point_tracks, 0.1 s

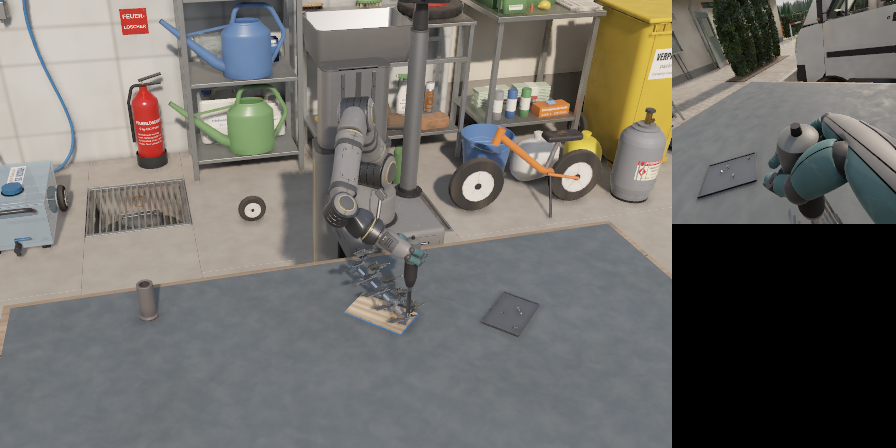R 196 70 1609, 70 28 65, 45 54 -71, 3, tips 13 28 103, 18 45 105, 3 42 103. Base. Camera 1843, 1 -86 -52
0: (386.4, 239.5, 1.531)
1: (418.0, 250.5, 1.618)
2: (423.4, 256.2, 1.601)
3: (0.013, 0.028, 0.103)
4: (0.018, 0.045, 0.105)
5: (0.003, 0.042, 0.103)
base: (0.000, 0.000, 0.000)

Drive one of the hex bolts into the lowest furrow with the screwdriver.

0: (386.2, 238.4, 1.530)
1: (418.2, 249.9, 1.615)
2: (422.8, 254.9, 1.601)
3: (0.013, 0.032, 0.103)
4: (0.018, 0.042, 0.104)
5: (0.004, 0.040, 0.102)
